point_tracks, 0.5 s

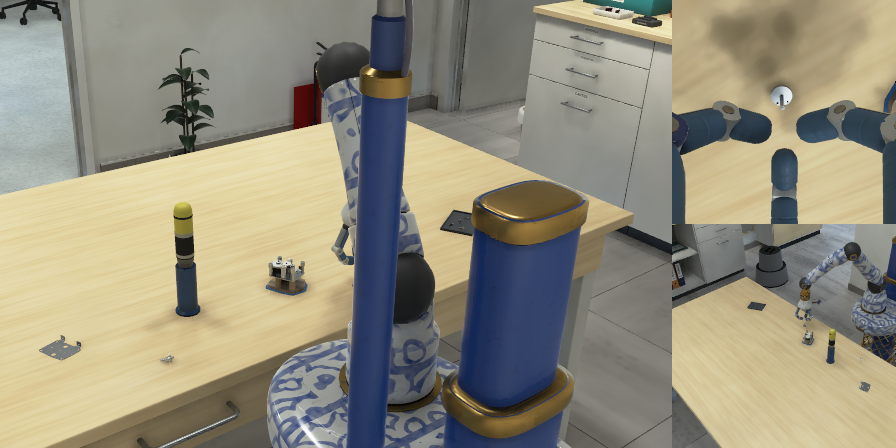R 45 77 1751, -8 89 45, -92 -25 32, 20, tips 0 -18 132, 16 9 132, -16 9 132. Base. Camera 884, 3 -90 -43
0: (362.9, 207.8, 1.697)
1: (366.1, 263.1, 1.744)
2: (348.1, 258.0, 1.757)
3: (0.000, -0.018, 0.132)
4: (0.016, 0.009, 0.132)
5: (-0.016, 0.009, 0.132)
base: (0.000, 0.000, 0.000)

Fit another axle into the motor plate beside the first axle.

0: (366.5, 211.6, 1.719)
1: (362.3, 267.5, 1.756)
2: (352.8, 264.6, 1.763)
3: (0.000, -0.009, 0.127)
4: (0.005, 0.003, 0.125)
5: (-0.004, 0.003, 0.125)
